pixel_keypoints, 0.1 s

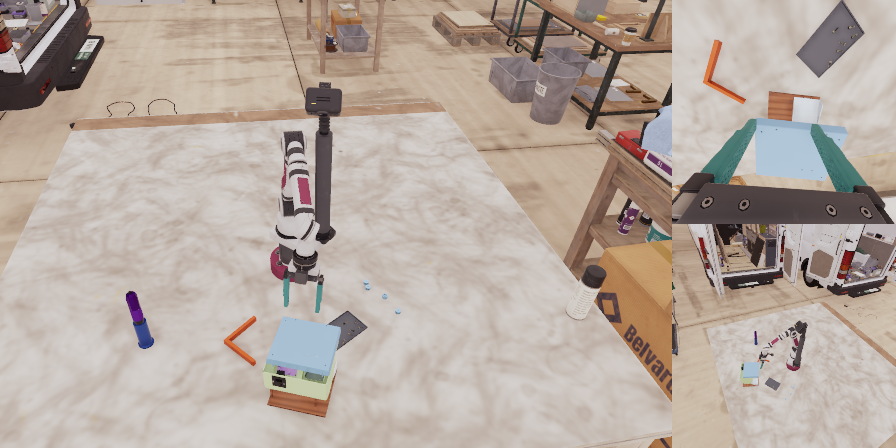R -96 230 1408, -8 88 46, 98 16 -12, 80. Camera 1292, 3 -78 -63

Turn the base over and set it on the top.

R473577497455621507489630505
